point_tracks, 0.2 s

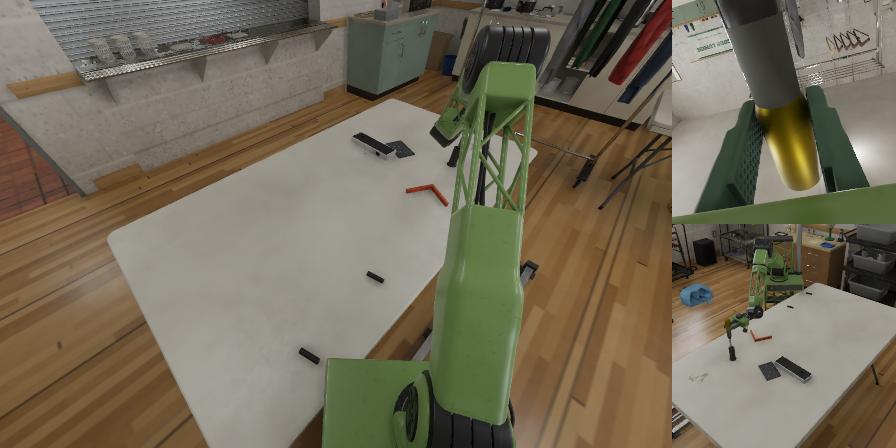R 594 -478 1095, 71 -51 48, -70 -53 47, 34. Base. Head 2 48. Camera 747, 0 -67 -74
0: (459.3, 121.3, 1.037)
1: (478.5, 114.5, 1.082)
2: (466.5, 110.4, 1.108)
base: (0.000, 0.000, 0.000)
head: (0.034, 0.836)

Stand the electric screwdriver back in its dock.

0: (458.7, 123.4, 1.044)
1: (476.7, 116.2, 1.091)
2: (467.0, 112.9, 1.112)
